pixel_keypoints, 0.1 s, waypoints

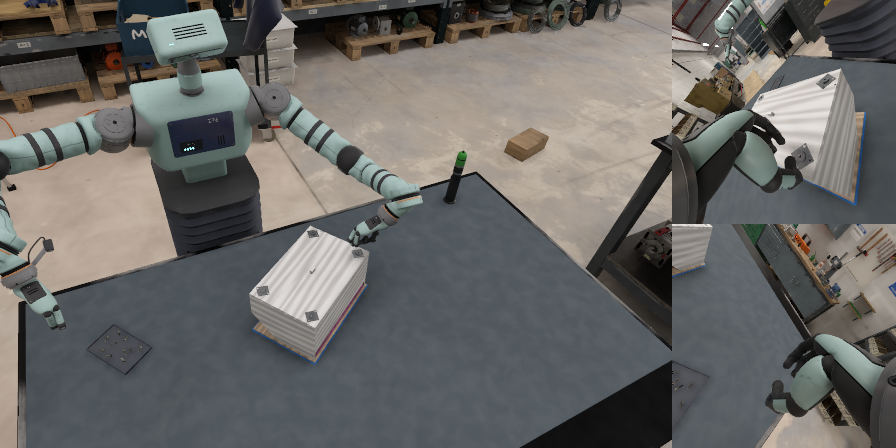R -611 214 1006, -5 72 69, 71 51 -48, 12, tips 14 23 91, 14 57 91, 6 37 62. L 74 61 1328, -13 70 70, 91 -20 37, 12, tips 15 -23 90, 15 -57 92, 6 -36 62. Base. Camera 1151, 5 -72 -69

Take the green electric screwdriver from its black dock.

R201593500220638498225648502t500501500i500500500m500500500 L543469519530509516524512515t500501500m500500500 B500500500
